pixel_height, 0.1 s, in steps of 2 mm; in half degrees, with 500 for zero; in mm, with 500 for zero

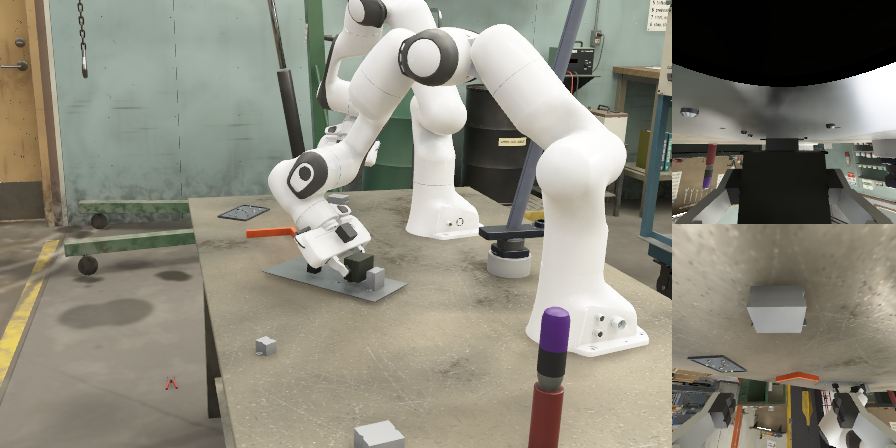R 20 476 2273, -30 81 -51, 86 0 -51, 80. L 48 539 1558, 62 65 -44, 58 0 81, 58. Camera 1346, 0 27 96, 100 -1 0

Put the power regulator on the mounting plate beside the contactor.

R339170435 L353266402500500500490
